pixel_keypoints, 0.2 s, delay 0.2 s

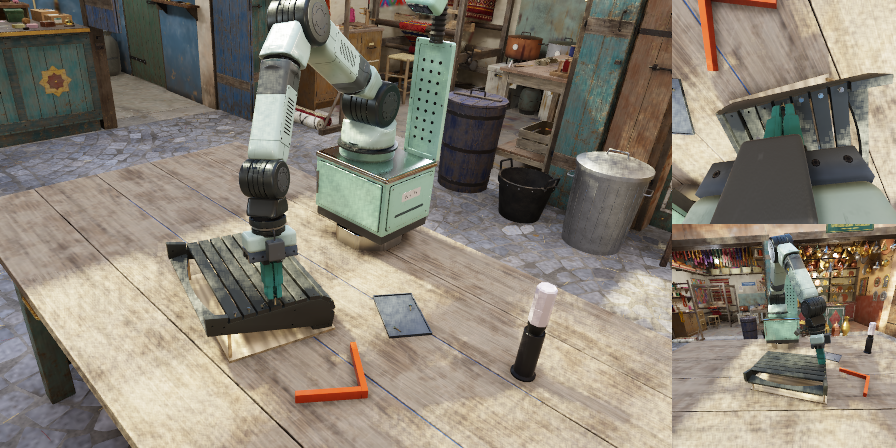R -123 130 1001, 3 95 30, -91 15 -39, 6. Camera 713, 5 -88 -47

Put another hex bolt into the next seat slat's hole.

R432514501442599500431601502
